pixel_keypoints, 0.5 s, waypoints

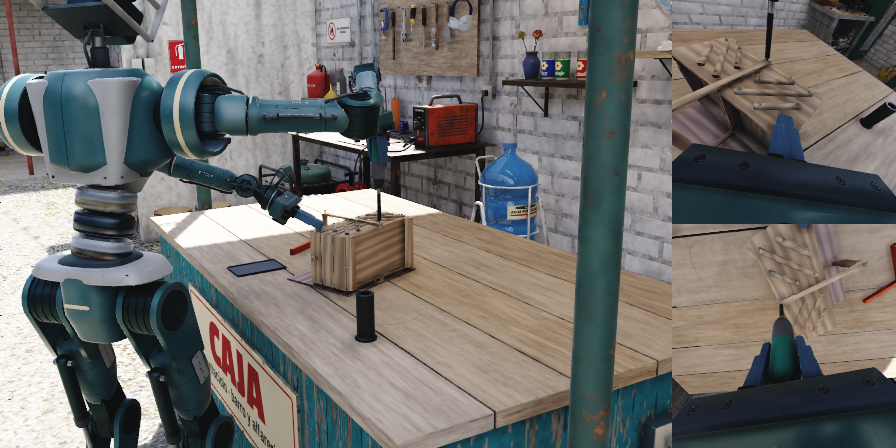R 109 -169 1778, 17 93 32, -57 -18 81, 32. L -46 0 1800, 88 47 -8, -22 25 -94, 0. Base. Camera 599, -3 -97 -24

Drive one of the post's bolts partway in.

R534332498544402506539401491 L441466500480501500482498500 B500500500
